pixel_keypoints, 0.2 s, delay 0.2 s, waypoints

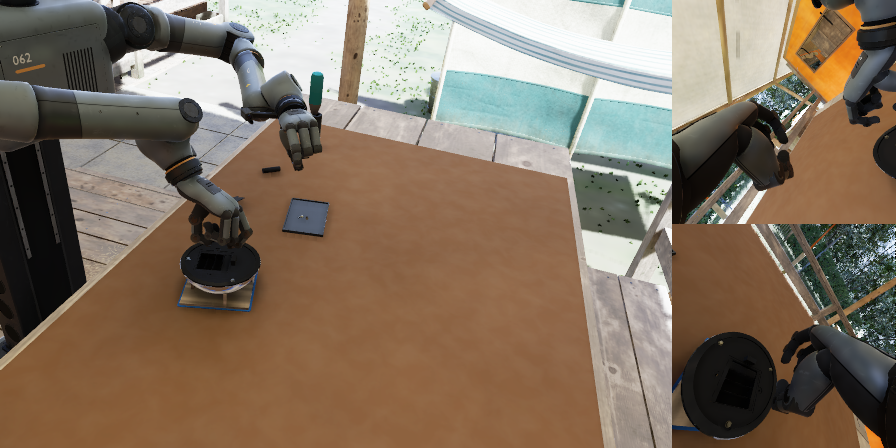R -213 44 984, -10 95 30, 97 16 -20, 13, tips 17 26 108, 26 67 109, 6 43 75, -13 40 67. L -67 -105 1048, 20 98 -7, -24 12 96, 1, tips 17 -34 108, 25 -59 109, 6 -44 75, -13 -40 67. Base. Camera 1478, 10 -83 -55

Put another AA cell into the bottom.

R385439501373532501392538500t499500500i500500500m500500499r500500500 L453329500464418497465416502t500500500i500500500m500500500r500500500 B530500500
